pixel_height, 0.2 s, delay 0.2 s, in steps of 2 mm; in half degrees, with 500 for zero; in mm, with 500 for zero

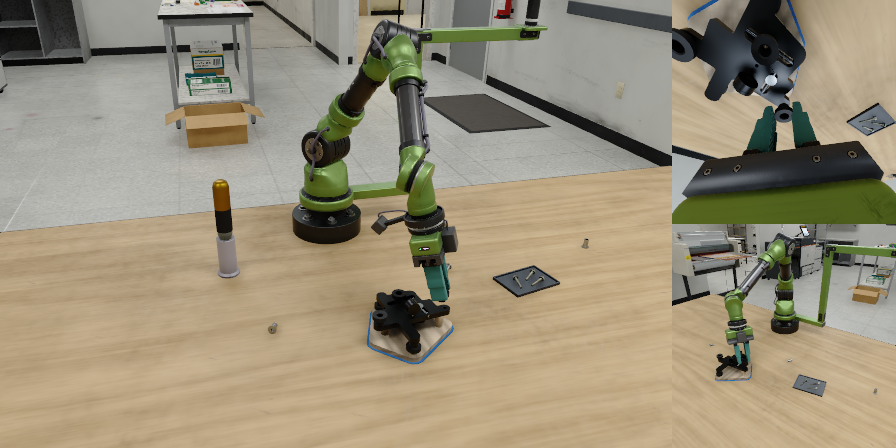R 187 561 864, 25 96 -7, 29 0 96, 25. Camera 1404, 0 45 89, 100 0 0

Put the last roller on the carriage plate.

R444289421499500499475
